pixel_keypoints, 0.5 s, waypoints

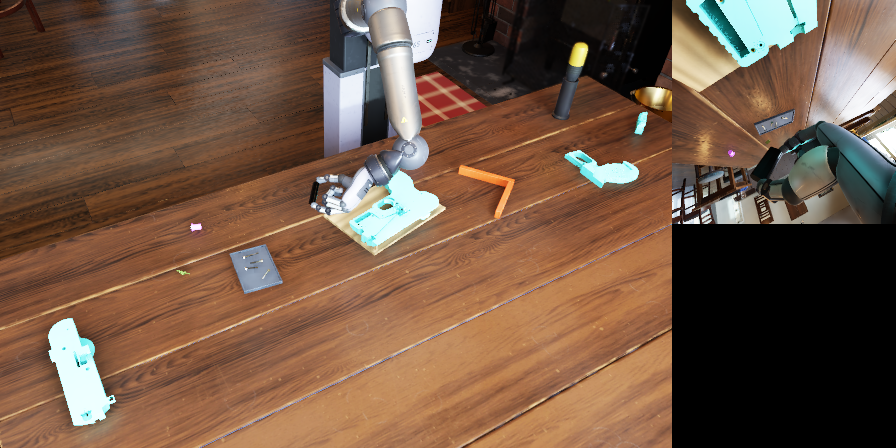R -35 -61 1207, -92 -11 37, -19 96 -21, 27, tips 14 11 104, 13 64 105, 5 38 52, -9 36 47. Base. Camera 884, 1 -74 -67

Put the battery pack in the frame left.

R552451488511447524504464520t501511498i501490499m500500500r500500500
